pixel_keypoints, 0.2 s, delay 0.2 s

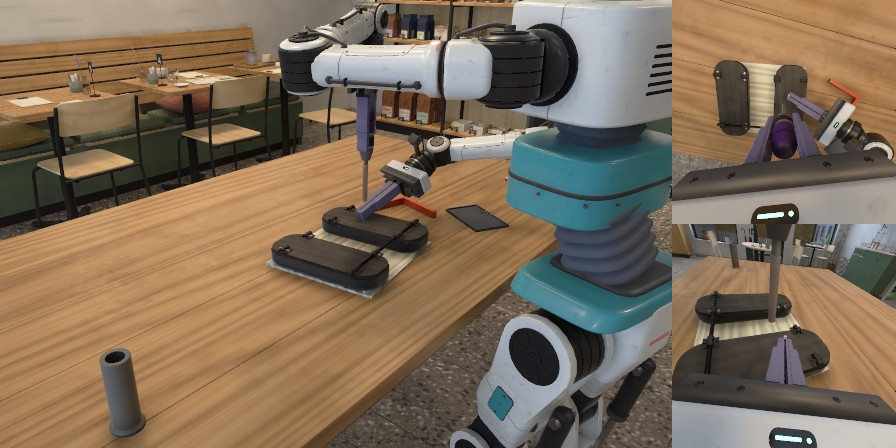R 65 -28 1326, -75 60 -28, -55 -34 76, 2. L 66 -178 1227, -1 92 40, 34 -38 86, 32. Base. Camera 565, 0 -92 -40

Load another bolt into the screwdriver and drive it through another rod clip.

R562441501528486504524483500 L528305520528384508525387531 B500500500
